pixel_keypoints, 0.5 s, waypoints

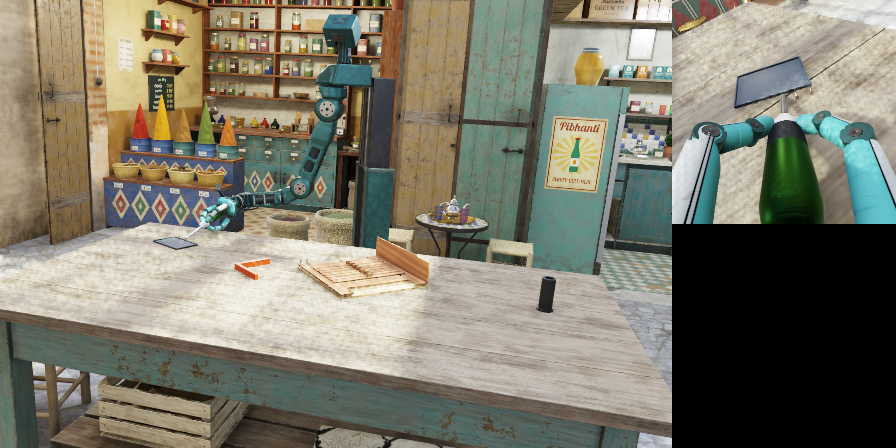R -511 -6 2281, -62 54 -57, -35 46 82, 24, tips 0 -19 151, 18 11 151, -18 10 151. Base. Camera 605, 5 -97 -23

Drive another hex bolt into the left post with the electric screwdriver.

R394472502373492504372498499t501521489i460489474m538488475
